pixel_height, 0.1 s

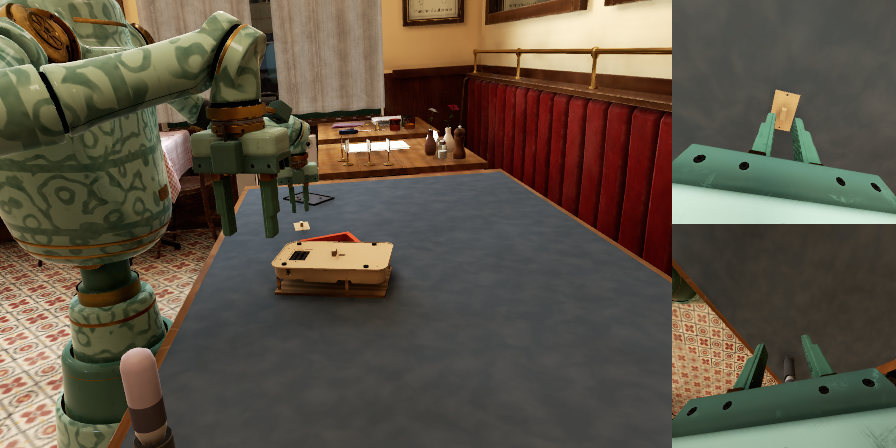R -122 204 632, 0 100 -1, 95 0 -30, 49. L -126 409 1407, 0 100 0, 99 0 16, 24. Base. Camera 465, -2 31 95, 100 6 0

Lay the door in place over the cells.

R249225260 L299210046500500500500 B500500500
